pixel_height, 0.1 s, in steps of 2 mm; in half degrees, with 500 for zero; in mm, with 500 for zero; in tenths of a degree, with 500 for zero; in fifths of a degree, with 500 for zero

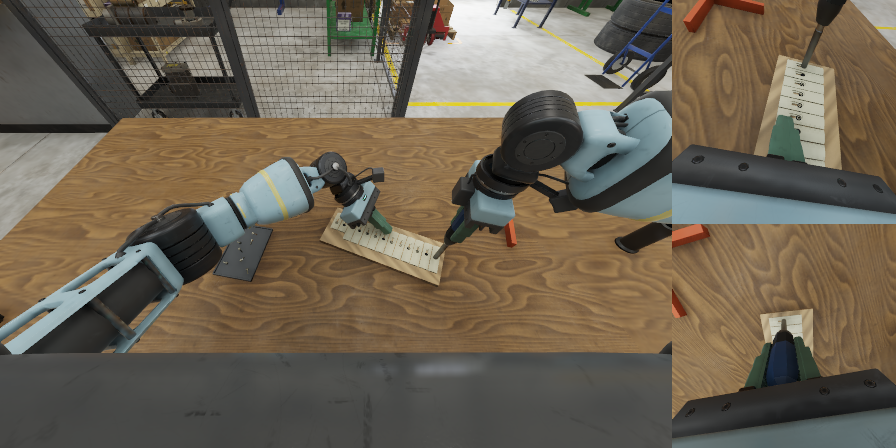R 239 363 243, 0 100 0, -29 0 -96, 28. L 127 471 317, 71 64 -31, -40 0 -92, 0. Base. Head 0 55. Camera 1263, 0 82 57, 100 0 0

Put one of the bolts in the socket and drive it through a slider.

R457229448500500500472 L385228395500500500504 B500500500
